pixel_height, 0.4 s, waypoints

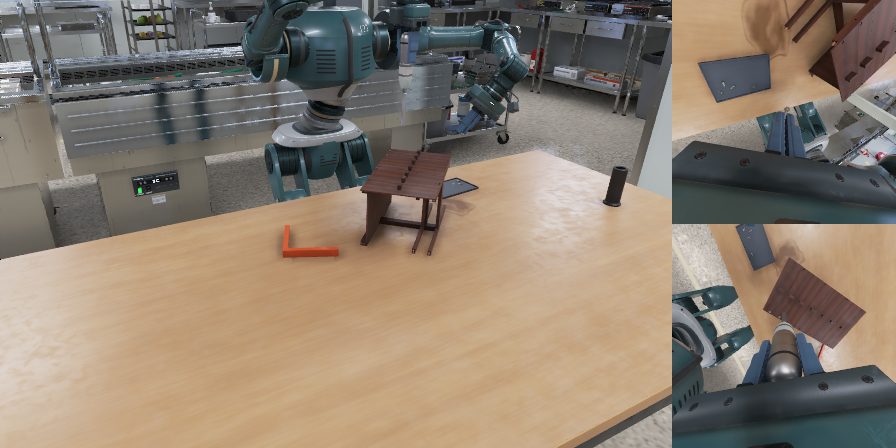R 174 206 1323, 1 100 1, 43 0 -90, 34. L 362 427 1446, -58 81 0, -77 -56 -30, 2. Base. Camera 621, 0 45 89, 100 0 0

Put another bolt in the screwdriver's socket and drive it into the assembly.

R406055417500500500466 L451127207461547519499 B500500500
